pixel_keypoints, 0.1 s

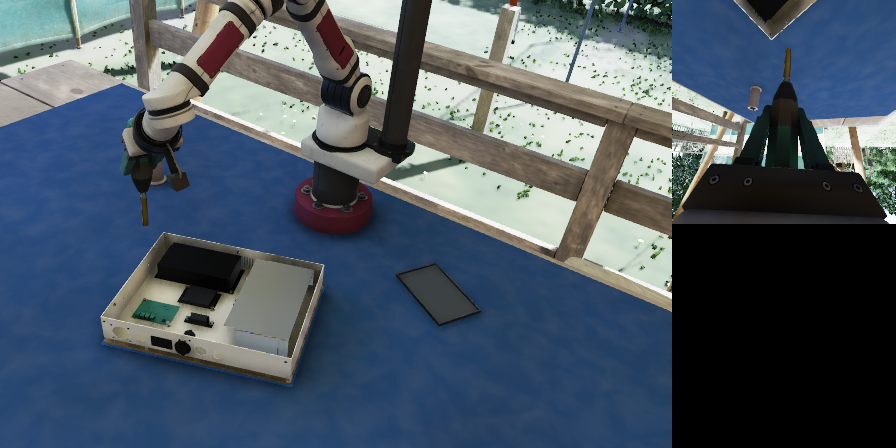R -334 -99 1031, -45 25 86, -82 26 -50, 34. Camera 768, 9 -81 -58

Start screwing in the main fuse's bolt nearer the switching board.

R338403483322441471311446486
